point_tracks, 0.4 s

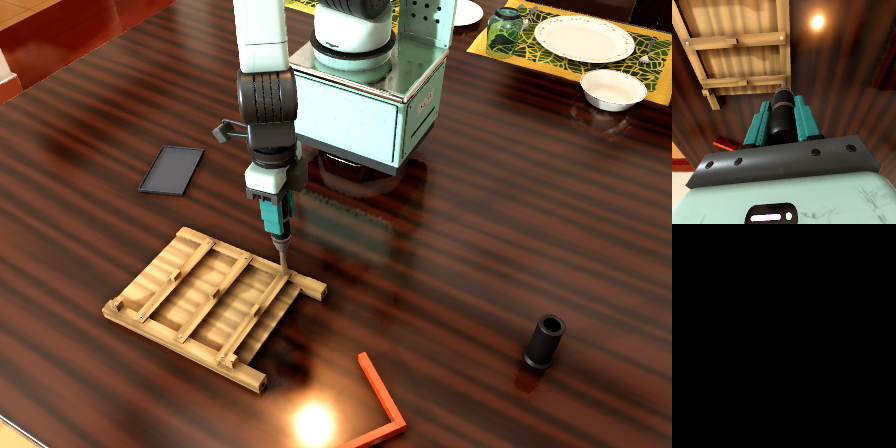R -89 -11 921, 0 70 71, 34 -67 66, 31. Camera 813, 0 -70 -71
0: (272.7, 156.1, 0.835)
1: (271.6, 226.9, 0.904)
2: (284.8, 205.5, 0.938)

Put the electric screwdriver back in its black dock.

0: (296.4, 162.2, 0.828)
1: (287.6, 223.2, 0.910)
2: (292.6, 214.7, 0.923)
